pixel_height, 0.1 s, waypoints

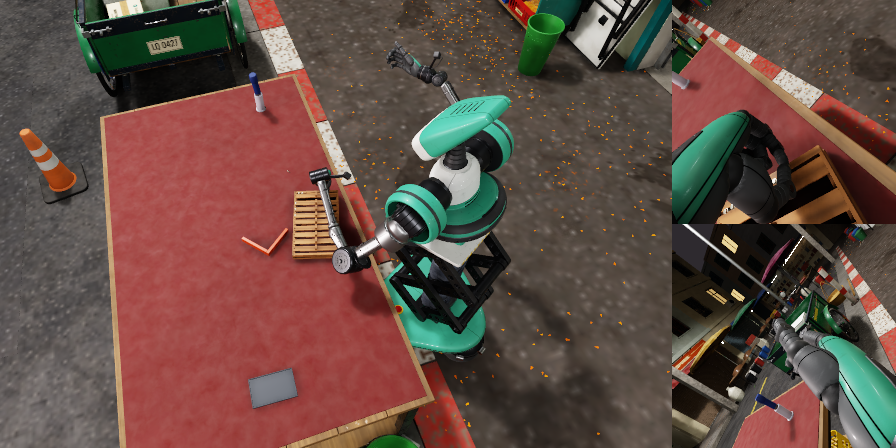R 191 1234 1645, -99 -4 -14, -14 -3 99, 0, tips 64 96 80, 23 80 105, 5 84 111, -13 78 105, -32 68 91. L -63 1532 1218, 4 100 -6, 2 -6 -100, 0, tips 17 -39 106, 19 -52 108, 7 -44 71, -10 -40 63, -21 -39 57. Base. Camera 1579, -1 83 56, 100 2 0

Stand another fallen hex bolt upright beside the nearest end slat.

R387061345500500500500t500500500i499499500m500500500r500500500 L327190039500499500500t500499500i500501500m500500500r500500501l500500500 B500500500
